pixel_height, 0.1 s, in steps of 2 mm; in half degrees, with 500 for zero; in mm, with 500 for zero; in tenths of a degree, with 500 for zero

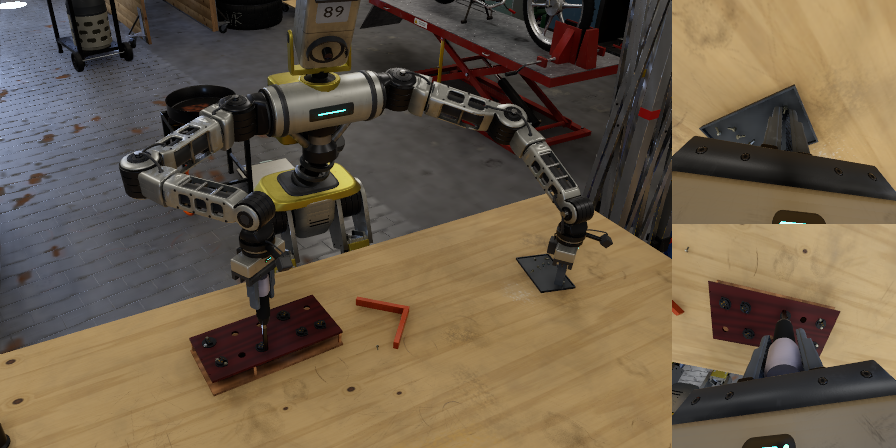R -148 842 1010, 1 100 0, -57 0 -82, 34. L 582 1019 1299, 0 100 0, -44 0 -90, 7. Base. Camera 1794, 0 55 84, 100 0 0

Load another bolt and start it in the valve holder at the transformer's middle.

R261296475500500500466 L559278388500499500501 B500500500
